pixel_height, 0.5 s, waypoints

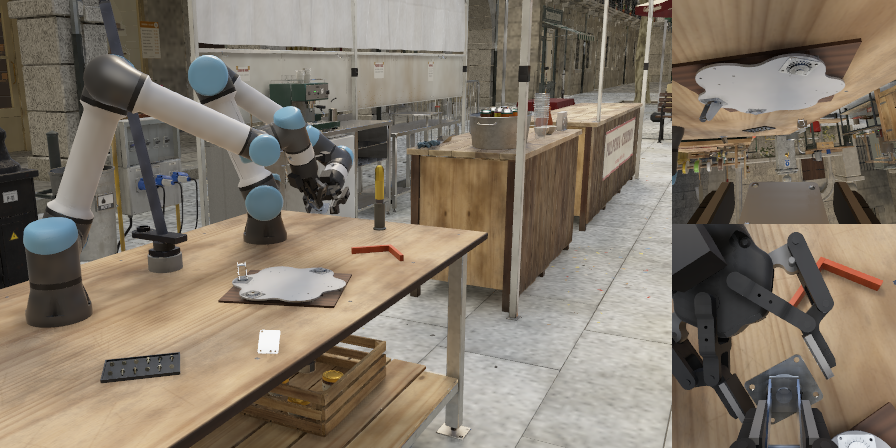R -68 370 1919, 21 87 45, 71 17 -68, 21. L -50 400 1953, -24 41 -88, 95 -8 -30, 67. Camera 576, 0 23 97, 100 2 0

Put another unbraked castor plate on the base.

R309218173476477500492 L333193204519524456500
